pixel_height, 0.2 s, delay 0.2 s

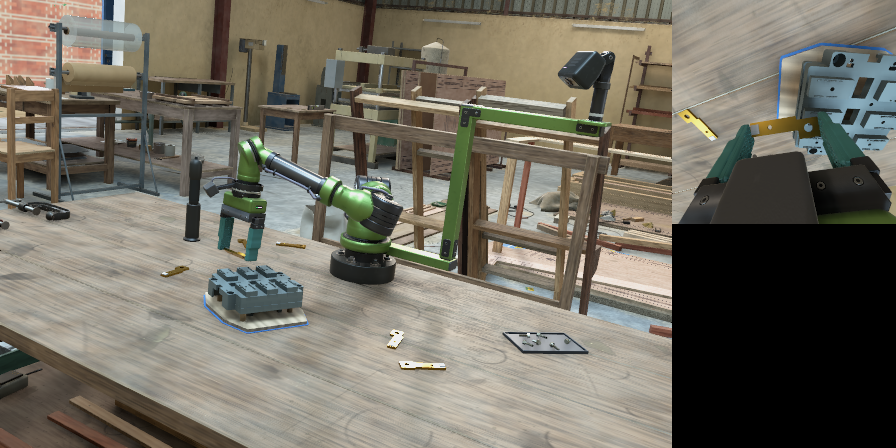R -175 429 1448, -7 100 -7, 73 1 -68, 85. Camera 532, 2 23 97, 99 -10 0

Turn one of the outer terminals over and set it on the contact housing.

R240254111521511478490
